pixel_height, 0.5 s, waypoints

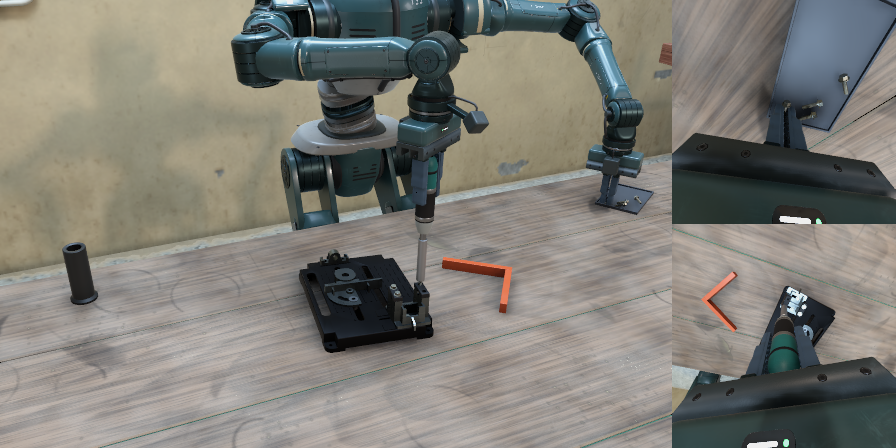R 139 410 911, 1 100 -1, -61 0 -79, 30. L 638 640 1383, 0 100 0, 83 0 -56, 4. Base. Camera 655, 0 45 89, 100 0 0

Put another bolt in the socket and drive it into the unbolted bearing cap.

R424192245500500500470 L606199013500500500496 B500500500
